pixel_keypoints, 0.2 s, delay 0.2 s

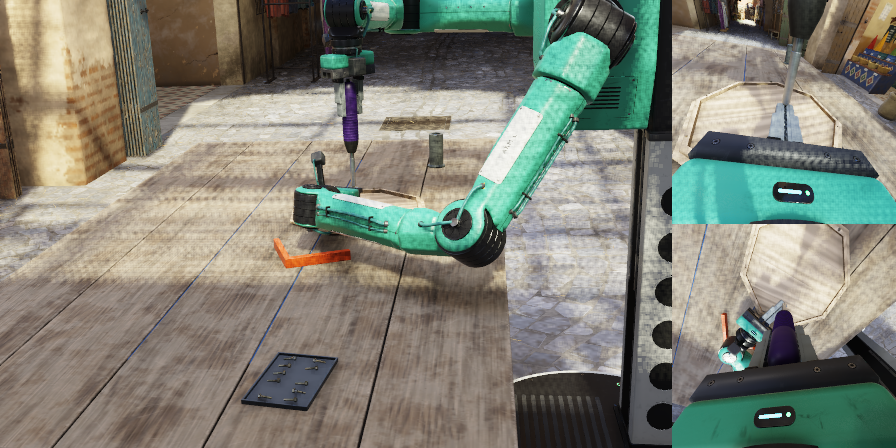R 30 -247 1829, 5 95 30, 81 -22 54, 33. L 36 -70 1877, 41 -17 90, 91 8 -40, 2. Base. Camera 589, -5 -95 -31

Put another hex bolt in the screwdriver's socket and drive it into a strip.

R511248500506334502522330499 L493462500519451500512450499 B500500500
